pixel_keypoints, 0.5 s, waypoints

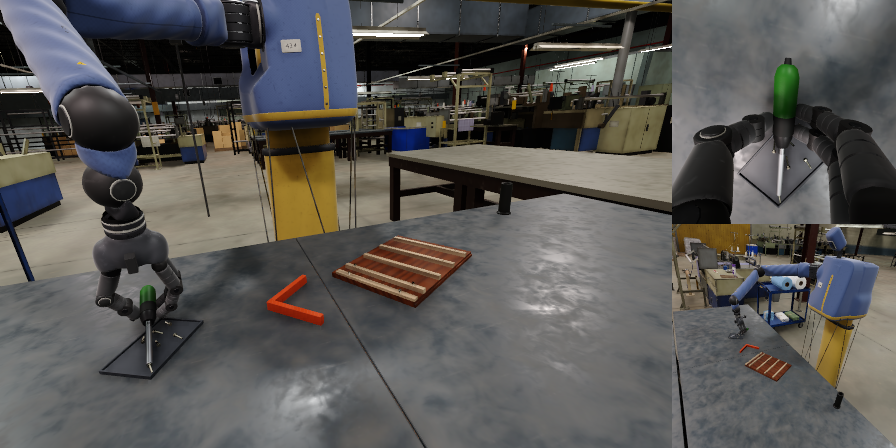R -369 163 623, -10 86 50, 88 -16 45, 23, tips 0 -23 176, 15 22 178, -15 22 177. Base. Camera 374, -6 -95 -31

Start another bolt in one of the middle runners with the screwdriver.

R300550498304626504320620493t500523490i500478492m500480492 B500500500
